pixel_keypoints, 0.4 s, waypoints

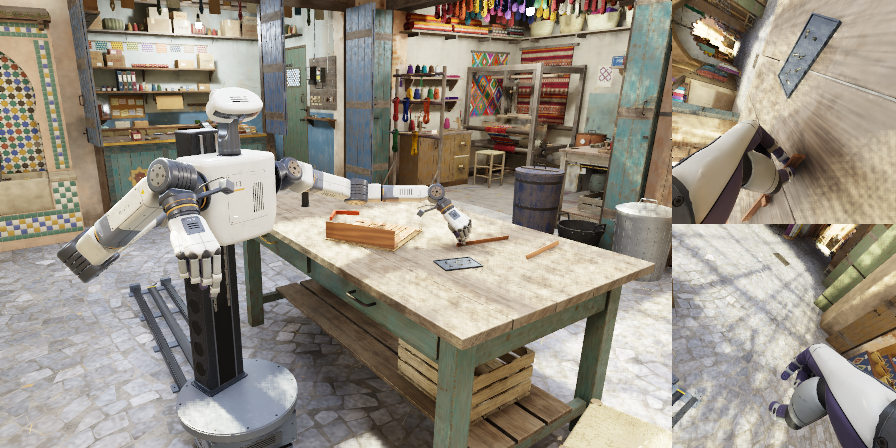R -241 119 867, 1 96 28, 58 22 -79, 21, tips 15 22 125, 15 72 125, 7 43 75, -10 40 66, -21 39 59. L 507 73 1838, 40 82 41, -38 -26 89, 0, tips 15 -38 124, 16 -53 125, 6 -45 63, -10 -43 56, -22 -42 51. Base. Camera 609, -1 -96 -28

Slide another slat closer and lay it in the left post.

R367502500370588498376597503t500500500i500500500m500500500r500500500l500500500 L604491491612528488615532481t501492497i502509497m500500500r500500500l500500500 B499500500
